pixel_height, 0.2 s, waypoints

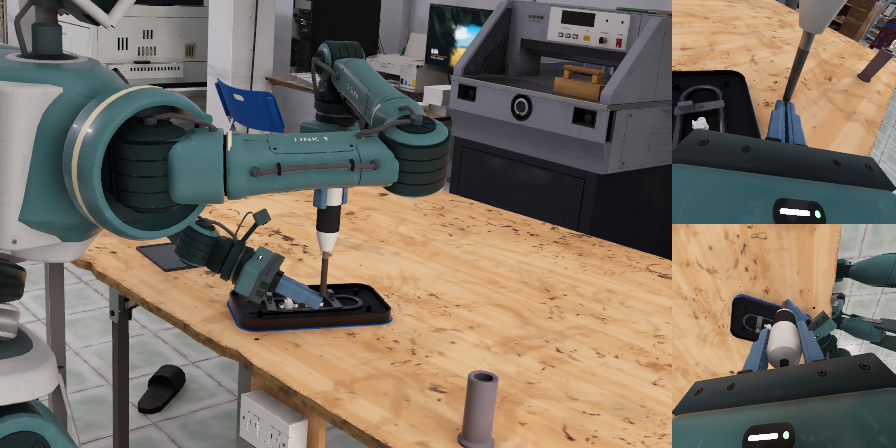R 14 358 1359, -1 100 1, -68 0 -74, 37. L -2 529 1363, 93 35 -14, -15 0 -99, 2. Base. Camera 592, 2 28 96, 100 -6 0

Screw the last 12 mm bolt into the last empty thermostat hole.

R329197235500516499463 L313298064500500500501 B500500500
